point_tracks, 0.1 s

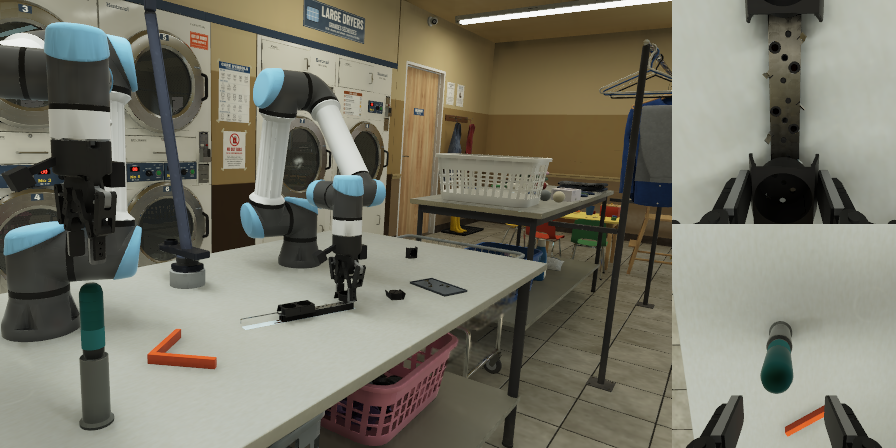R -357 30 715, -4 99 17, -78 -13 61, 56. L 25 174 1291, -2 99 14, -55 -13 82, 45. Camera 1196, 4 -99 -17
0: (81.5, 159.9, 0.695)
1: (98.3, 248.6, 0.692)
2: (73.1, 240.1, 0.738)
10: (345.9, 244.8, 1.275)
11: (337.8, 287.6, 1.318)
12: (352.1, 293.6, 1.265)

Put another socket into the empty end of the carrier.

0: (81.4, 159.8, 0.695)
1: (98.3, 248.6, 0.692)
2: (73.0, 240.1, 0.738)
10: (345.8, 245.7, 1.275)
11: (338.6, 288.8, 1.315)
12: (351.1, 294.1, 1.268)
